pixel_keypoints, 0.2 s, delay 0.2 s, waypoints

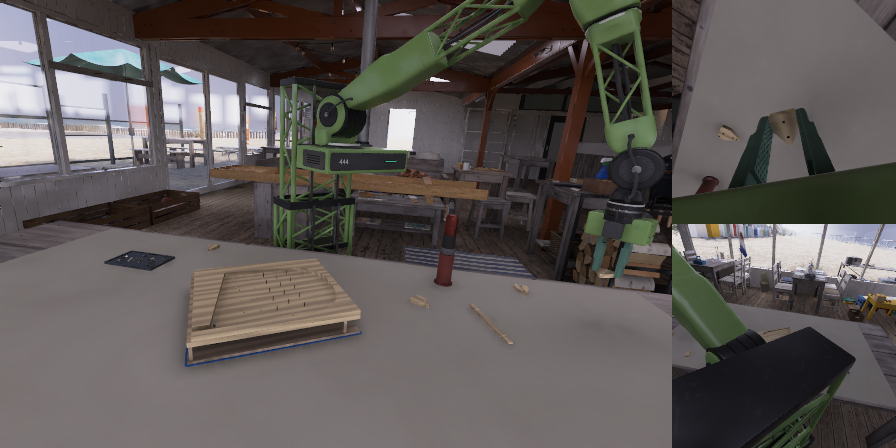R 626 115 768, -4 96 26, 56 24 -80, 31. Base. Camera 379, 5 -96 -26

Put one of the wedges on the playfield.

R781498500761570485773575516 B502502494
